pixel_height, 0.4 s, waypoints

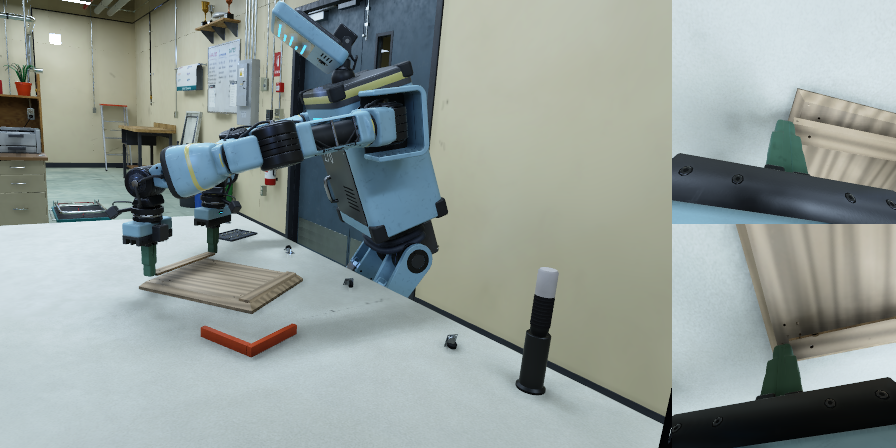R -323 368 1325, 0 100 -1, -35 -1 -94, 0. L -411 363 1089, 1 100 1, 34 -1 94, 0. Base. Camera 419, 1 20 98, 100 -6 0

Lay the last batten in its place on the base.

R210247055497499501501 L151269055503500499500 B504491501
